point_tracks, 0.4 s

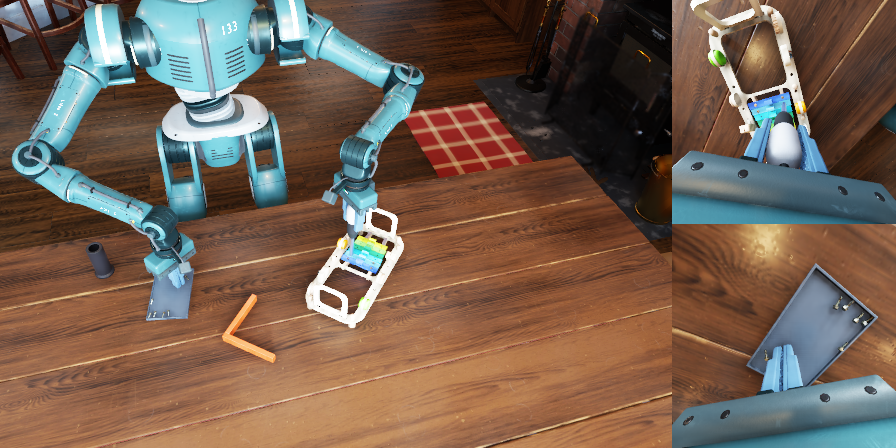R -392 142 1318, -2 69 72, -61 56 -56, 2. L 41 -8 1274, -2 69 72, -55 -62 57, 34. Base. Camera 1074, 2 -69 -72
0: (167.4, 248.1, 1.231)
1: (180.6, 277.3, 1.324)
2: (173.8, 282.7, 1.312)
10: (354.5, 182.3, 1.187)
11: (345.8, 212.7, 1.289)
12: (358.6, 226.5, 1.258)
base: (0.000, 0.000, 0.000)

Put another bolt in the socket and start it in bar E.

0: (166.6, 245.4, 1.223)
1: (179.6, 275.2, 1.315)
2: (173.3, 280.2, 1.304)
10: (354.5, 184.1, 1.191)
11: (349.7, 218.6, 1.284)
12: (354.4, 223.7, 1.272)
